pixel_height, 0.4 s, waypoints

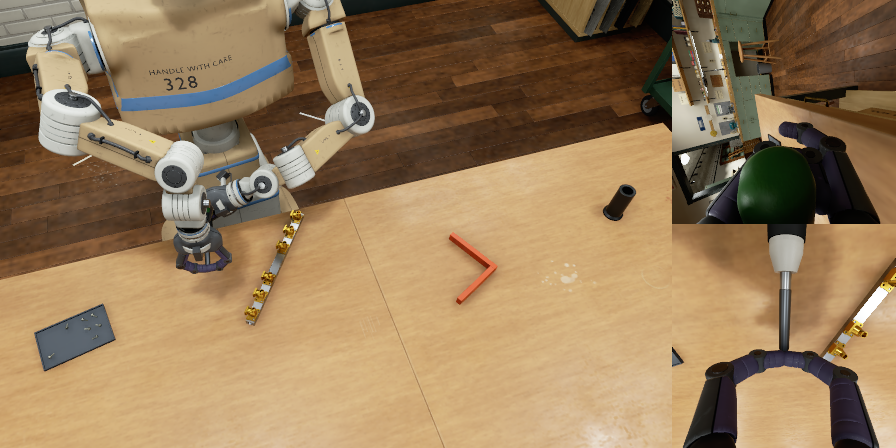R -262 1036 628, 0 100 1, 99 0 14, 0, tips 0 -5 129, 0 4 130. L -355 1065 783, -89 43 -15, 42 90 7, 0, tips 0 2 140, 0 19 69. Base. Camera 1131, 1 81 59, 100 -1 0

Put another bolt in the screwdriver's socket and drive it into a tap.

R207270094500500500522t500486502i500515501 L178219066499501499500t500494498i498470451 B500500500
